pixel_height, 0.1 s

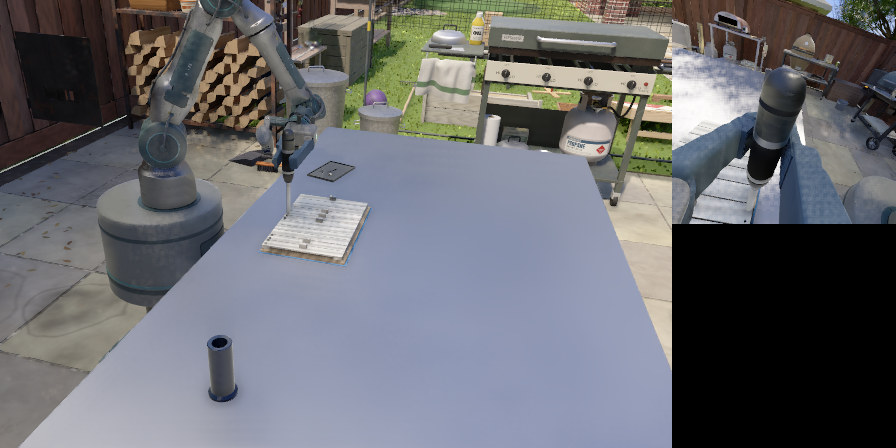R -123 493 1302, -25 27 -93, -97 0 26, 26. Base. Camera 668, 2 45 89, 100 -4 0

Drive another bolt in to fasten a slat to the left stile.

R278156185500500500474
